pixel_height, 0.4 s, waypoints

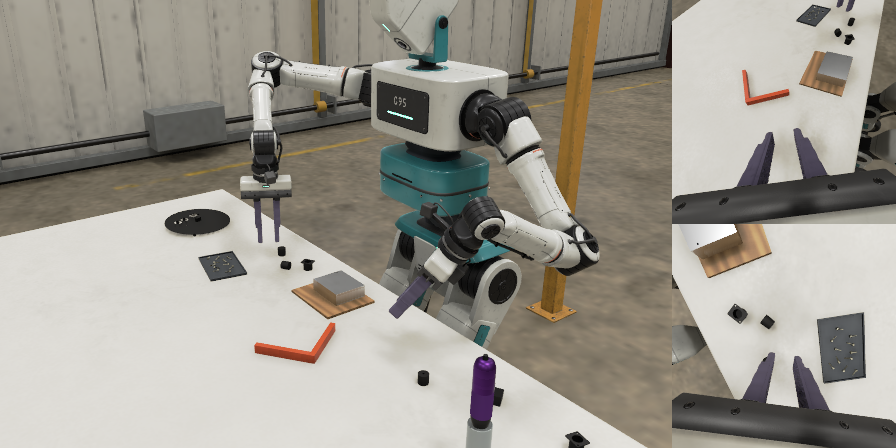R -190 682 1591, -1 100 1, -99 -1 -10, 32. L 118 639 1135, -53 81 25, 42 -1 91, 35. Base. Camera 751, -1 38 93, 100 2 0

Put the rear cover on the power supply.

R233220068501534502500 L400304113 B500500500
